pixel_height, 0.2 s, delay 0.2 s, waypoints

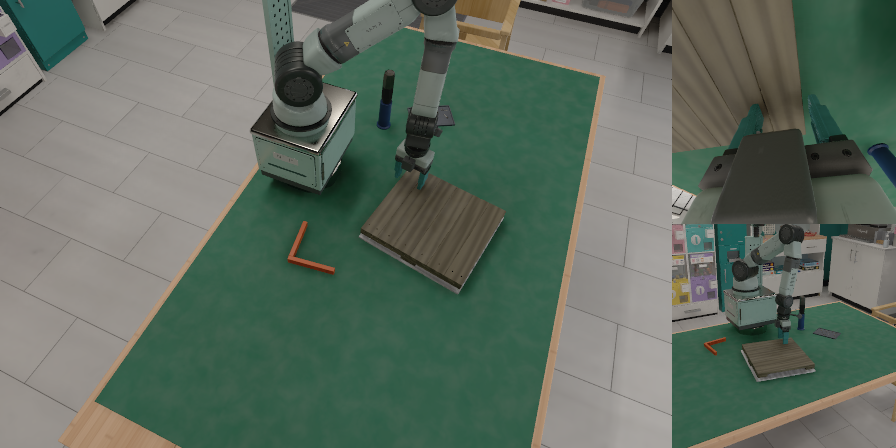R 220 1053 877, -1 100 0, -82 -1 57, 66. Camera 1108, 0 83 56, 100 0 0

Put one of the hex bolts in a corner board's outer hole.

R409177058500500500500
